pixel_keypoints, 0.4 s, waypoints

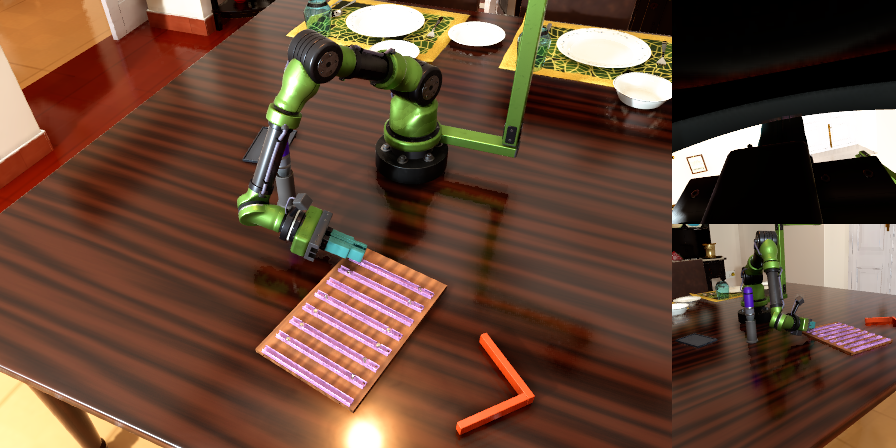R 43 53 1096, 93 38 0, 27 -66 70, 5. Camera 819, -4 -74 -68

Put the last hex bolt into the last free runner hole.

R464506502520546504523536500
